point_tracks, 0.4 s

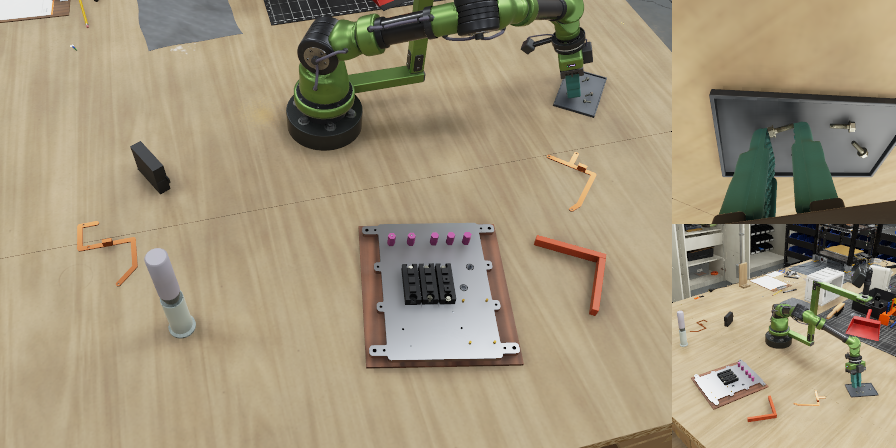R 553 -315 1511, 34 61 71, 15 -79 60, 17. Camera 1033, 0 -61 -79
0: (568.2, 46.1, 1.425)
1: (573.0, 93.0, 1.499)
2: (571.9, 82.4, 1.522)

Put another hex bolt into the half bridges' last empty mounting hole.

0: (567.7, 48.3, 1.430)
1: (572.1, 97.4, 1.499)
2: (570.9, 82.6, 1.531)
